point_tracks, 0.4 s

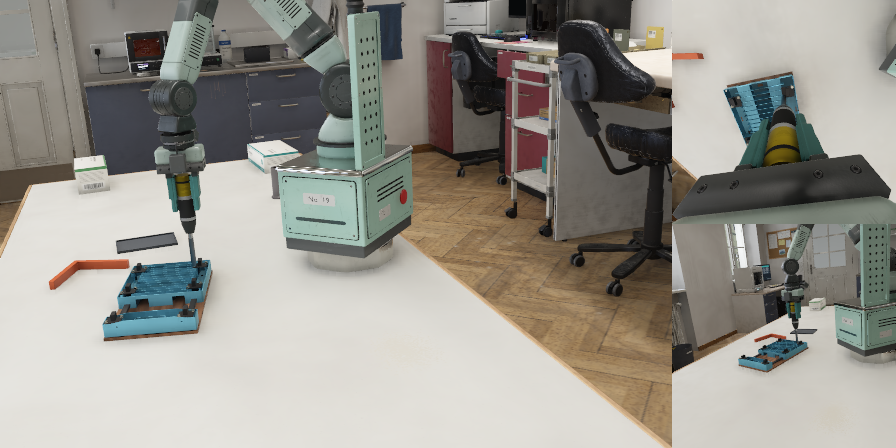R -315 -41 1571, 6 95 29, 100 -8 4, 34. Camera 1347, -6 -95 -30
0: (178.2, 147.2, 1.536)
1: (172.4, 204.4, 1.570)
2: (198.1, 202.4, 1.572)

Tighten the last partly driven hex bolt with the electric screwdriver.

0: (178.6, 149.2, 1.538)
1: (180.7, 205.6, 1.572)
2: (190.5, 204.9, 1.573)
